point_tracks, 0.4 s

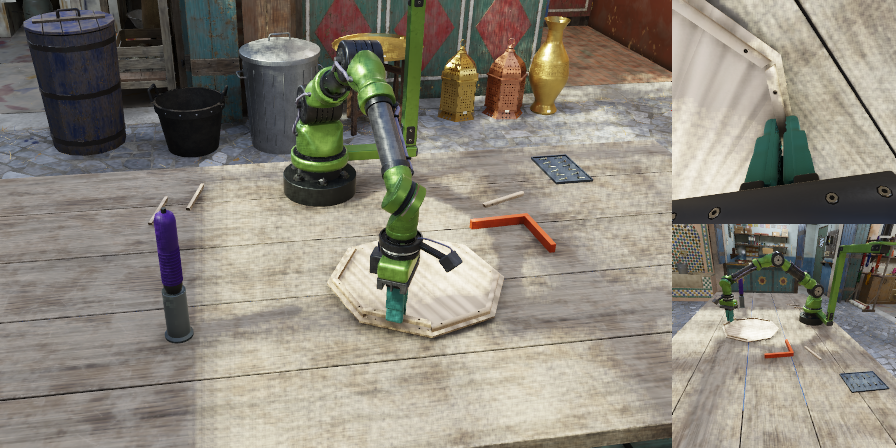R 102 149 1206, -1 86 51, -33 47 -82, 8. Camera 1527, 1 -87 -50
0: (399.1, 251.0, 1.146)
1: (397.2, 306.2, 1.218)
2: (393.0, 315.6, 1.195)

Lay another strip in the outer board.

0: (399.6, 252.9, 1.147)
1: (397.1, 309.1, 1.216)
2: (394.1, 316.0, 1.200)
